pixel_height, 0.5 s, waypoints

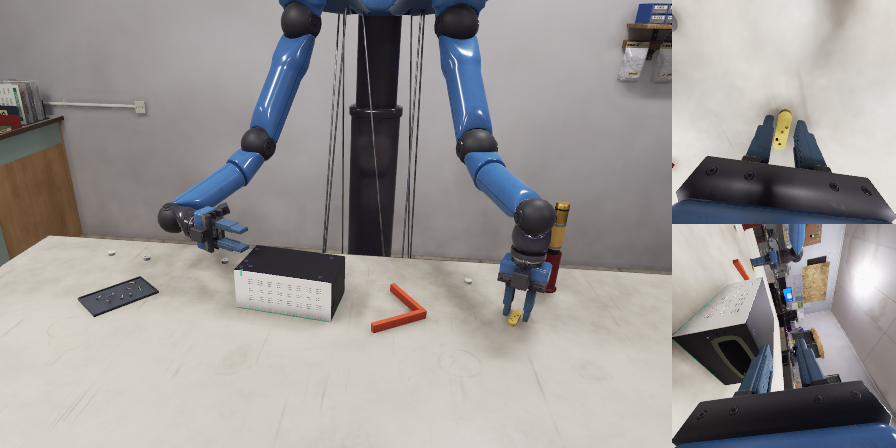R -211 478 1027, 85 0 -53, 0 -100 0, 35. L 402 592 915, 0 100 1, 85 1 -52, 30. Base. Camera 609, 1 39 92, 100 -1 0

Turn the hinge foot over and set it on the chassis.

R240238131 L516310017500500500488 B500500500
